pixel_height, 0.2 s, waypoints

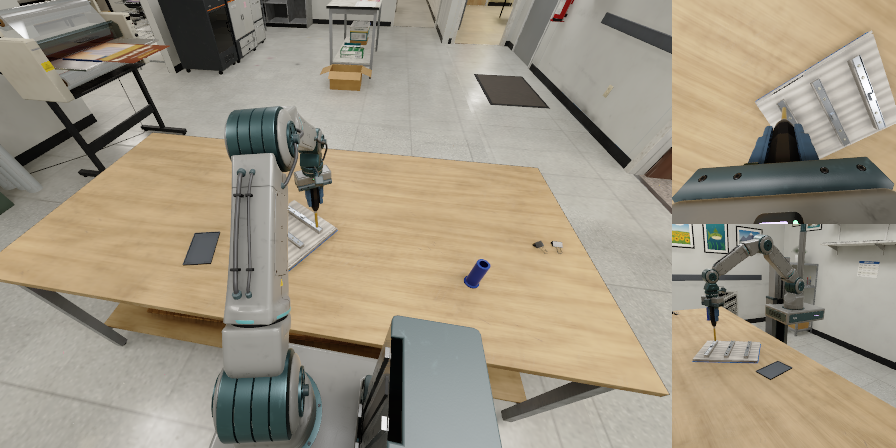R -72 619 690, 1 100 -2, -92 0 -38, 29. Base. Head -80 47. Camera 784, 0 73 68, 100 0 0

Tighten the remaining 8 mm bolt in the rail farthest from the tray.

R314200165500500500490 B500500500
